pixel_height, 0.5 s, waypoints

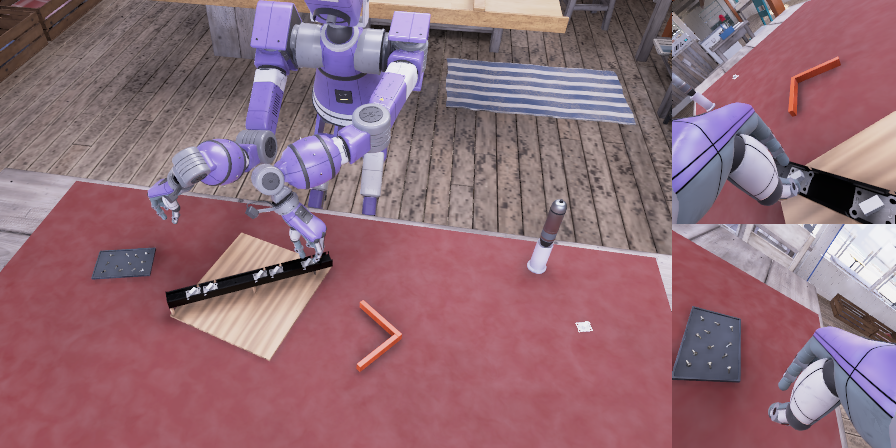R -441 986 1037, 0 100 0, -90 0 44, 9, tips 15 30 124, 15 64 125, 6 44 74, -10 40 66. L -72 1003 915, 1 100 -2, -90 2 43, 10, tips 16 -29 125, 15 -64 125, 7 -43 68, -10 -41 60. Base. Camera 1082, 0 70 72, 100 1 0

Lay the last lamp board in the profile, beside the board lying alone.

R168216094500500500499t500500500i500499500m500499500r500500500 L310246096502500501500t499500500i500501500m499500505r500501506 B500500500
